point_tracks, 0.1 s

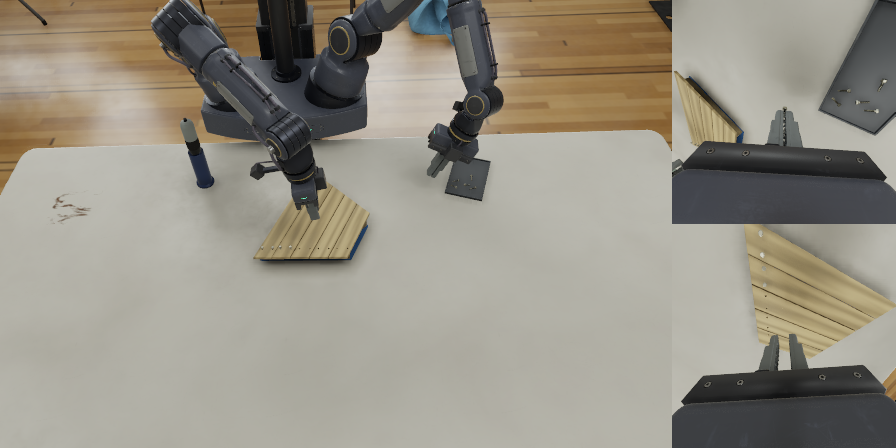R -49 -29 1167, 18 61 77, -9 -77 64, 14. L 243 -132 1310, -37 61 70, 92 34 19, 2. Base. Camera 1011, -4 -63 -77
0: (300.3, 172.8, 1.075)
1: (313.4, 215.6, 1.156)
2: (312.4, 204.1, 1.178)
10: (457.5, 135.3, 1.226)
11: (435.8, 171.7, 1.312)
12: (428.1, 168.6, 1.308)
base: (0.000, 0.000, 0.000)

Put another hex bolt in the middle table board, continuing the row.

0: (301.5, 171.6, 1.075)
1: (314.7, 214.3, 1.157)
2: (313.6, 202.9, 1.178)
10: (449.7, 145.2, 1.216)
11: (420.9, 178.8, 1.297)
12: (414.7, 176.6, 1.288)
